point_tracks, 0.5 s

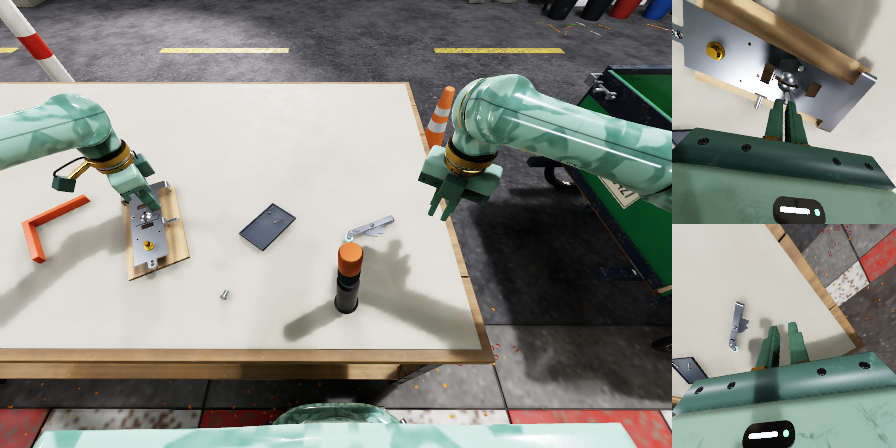R 199 -24 512, 0 58 81, 87 41 -29, 14. L -415 -46 604, 1 58 82, -62 -64 46, 5. Base. Camera 525, 0 -58 -81
0: (463.2, 162.2, 0.414)
1: (430.1, 206.8, 0.517)
2: (447.3, 213.8, 0.507)
10: (115.6, 162.2, 0.506)
11: (149.9, 199.2, 0.610)
12: (153.3, 206.0, 0.598)
base: (0.000, 0.000, 0.000)

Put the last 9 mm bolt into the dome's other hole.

0: (463.3, 162.2, 0.414)
1: (430.1, 206.8, 0.517)
2: (447.3, 213.8, 0.507)
10: (112.3, 159.3, 0.501)
11: (147.9, 197.9, 0.603)
12: (150.6, 203.3, 0.594)
